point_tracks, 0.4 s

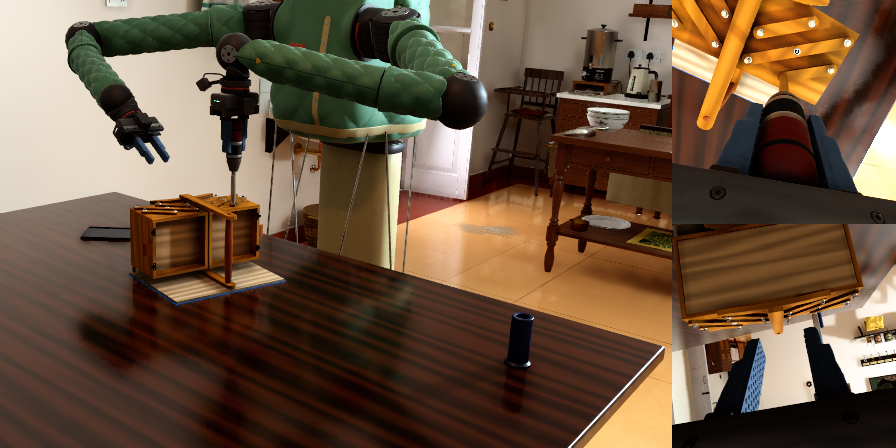R -436 -163 1953, 58 72 -39, 68 -16 71, 33. L -232 -176 1820, -6 96 27, 60 -18 78, 35. Camera 631, 5 -96 -27
0: (132.7, 123.3, 1.999)
1: (147.1, 157.5, 1.934)
2: (165.5, 155.2, 1.972)
10: (234.2, 92.4, 1.787)
11: (241.3, 144.1, 1.841)
12: (224.3, 146.8, 1.798)

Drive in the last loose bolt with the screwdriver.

0: (132.7, 123.3, 1.999)
1: (147.0, 157.5, 1.934)
2: (165.4, 155.2, 1.972)
10: (233.7, 87.2, 1.784)
11: (239.5, 139.4, 1.834)
12: (225.5, 141.5, 1.799)
